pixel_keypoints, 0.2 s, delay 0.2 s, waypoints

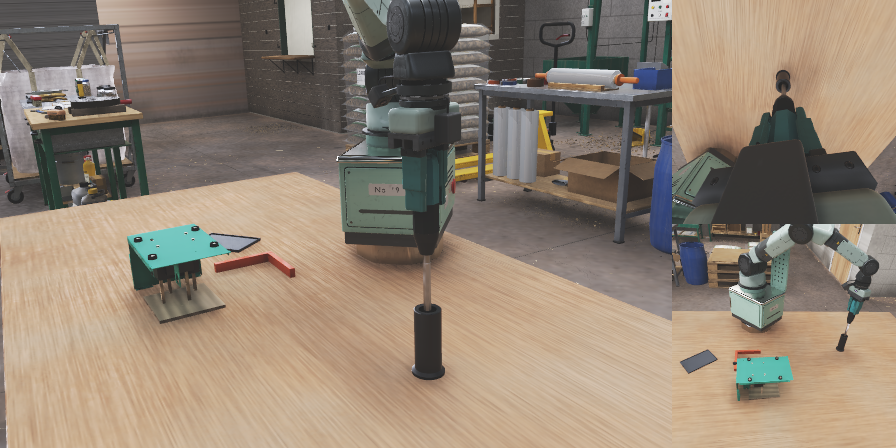R 120 -34 850, 5 96 29, -67 25 -70, 34. Camera 479, -5 -96 -29

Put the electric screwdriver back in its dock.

R587355508597482504578494513
